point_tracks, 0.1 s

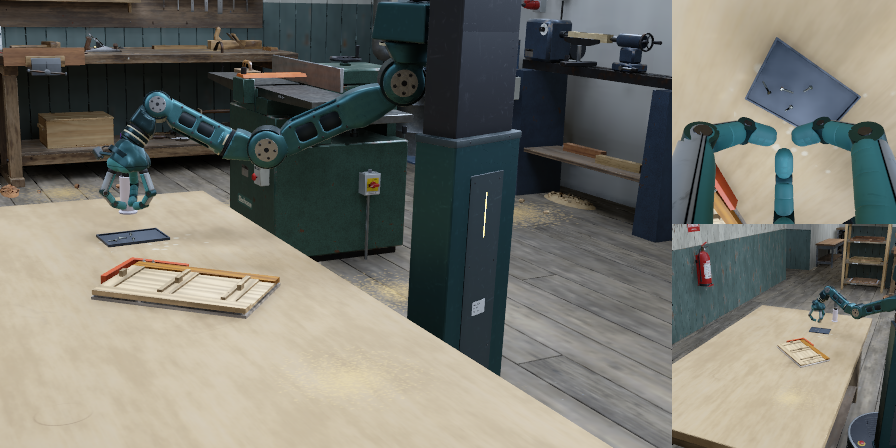R -472 -35 2072, -3 97 26, 84 -11 53, 18, tips 0 -17 137, 15 9 136, -15 9 137. Base. Camera 593, 3 -97 -26
0: (128.1, 156.3, 2.041)
1: (121.6, 208.7, 2.062)
2: (137.5, 206.9, 2.082)
3: (0.000, -0.017, 0.137)
4: (0.015, 0.009, 0.136)
5: (-0.015, 0.009, 0.137)
base: (0.000, 0.000, 0.000)

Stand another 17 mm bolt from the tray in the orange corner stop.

0: (127.9, 164.6, 2.046)
1: (121.3, 216.8, 2.066)
2: (137.3, 215.0, 2.087)
5: (-0.015, 0.008, 0.137)
